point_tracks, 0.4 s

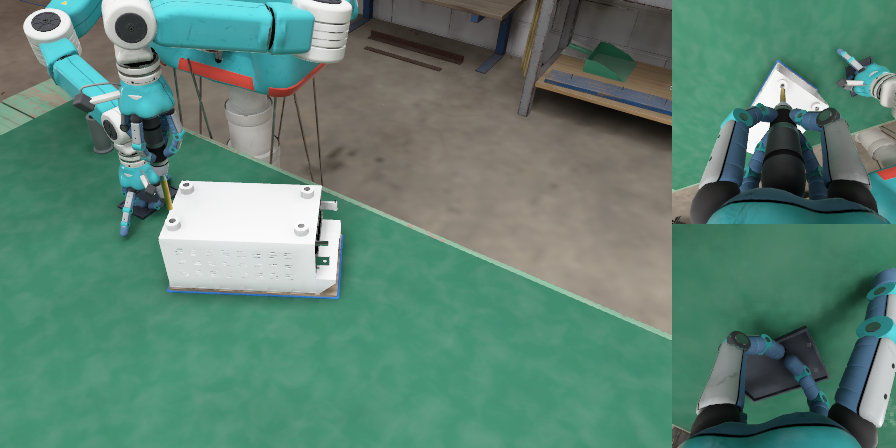R -404 -35 1321, 0 75 66, -96 -18 20, 5, tips 0 -9 111, 96 0 108, 0 10 111, -95 0 109. L -286 -120 975, -2 75 66, -97 -18 17, 22, tips 0 17 123, 18 0 122, 0 -18 122, -17 0 122. Base. Camera 848, 0 -75 -66
0: (135.5, 161.3, 1.242)
1: (152.7, 207.8, 1.319)
2: (142.1, 205.8, 1.324)
3: (0.000, -0.009, 0.111)
4: (0.096, 0.000, 0.108)
5: (0.000, 0.010, 0.111)
6: (-0.095, 0.000, 0.109)
10: (140.9, 79.0, 0.896)
11: (143.1, 145.3, 0.979)
12: (167.5, 149.4, 0.972)
13: (0.000, 0.017, 0.123)
14: (0.018, 0.000, 0.122)
15: (0.000, -0.018, 0.122)
16: (-0.017, 0.000, 0.122)
base: (0.000, 0.000, 0.000)

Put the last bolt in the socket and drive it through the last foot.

0: (131.7, 161.4, 1.244)
1: (149.3, 207.8, 1.321)
2: (138.5, 205.7, 1.326)
4: (0.096, 0.000, 0.109)
6: (-0.096, 0.000, 0.109)
10: (138.8, 72.2, 0.888)
11: (145.4, 140.3, 0.969)
12: (161.4, 143.0, 0.965)
13: (0.001, -0.010, 0.105)
14: (-0.019, 0.003, 0.092)
15: (0.004, 0.017, 0.097)
16: (0.017, 0.003, 0.097)
